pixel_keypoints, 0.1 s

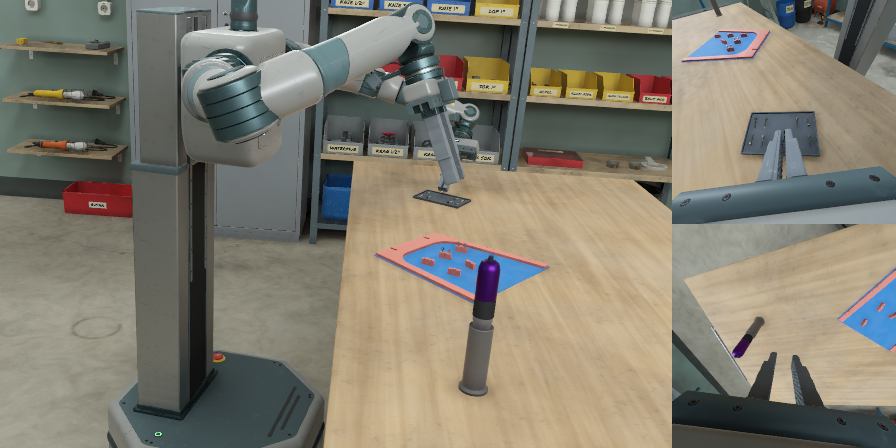R 202 -84 1255, 31 95 9, 40 -22 89, 27. L 325 -114 2215, -34 86 -38, -90 -19 39, 6. Base. Camera 632, 6 -94 -33

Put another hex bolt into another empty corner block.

R595326500 L618379487604428486609429487 B500500500
